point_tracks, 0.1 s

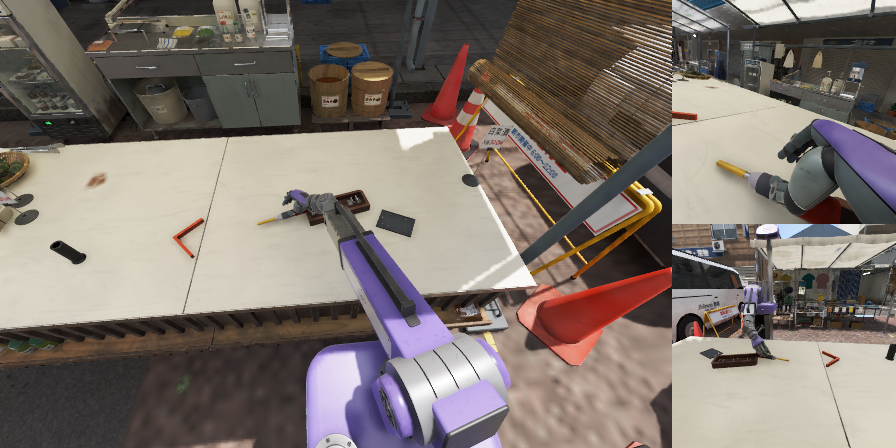R -196 -63 1061, -57 49 66, -40 -86 30, 29, tips 16 31 119, 21 73 123, 4 78 122, -12 83 120, -28 84 106. Base. Head -5 54. Camera 1653, 0 -59 -81
0: (301.0, 190.5, 0.982)
1: (288.9, 212.7, 1.054)
2: (284.7, 202.4, 1.069)
3: (0.016, 0.031, 0.119)
4: (0.021, 0.073, 0.123)
5: (0.004, 0.078, 0.122)
6: (-0.012, 0.083, 0.120)
7: (-0.028, 0.084, 0.106)
base: (0.000, 0.000, 0.000)
head: (-0.088, 0.942)

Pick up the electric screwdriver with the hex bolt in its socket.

0: (301.4, 190.5, 0.982)
1: (290.3, 215.3, 1.050)
2: (283.9, 199.9, 1.072)
3: (0.015, 0.013, 0.122)
4: (0.021, 0.082, 0.123)
5: (0.004, 0.082, 0.123)
7: (-0.028, 0.085, 0.106)
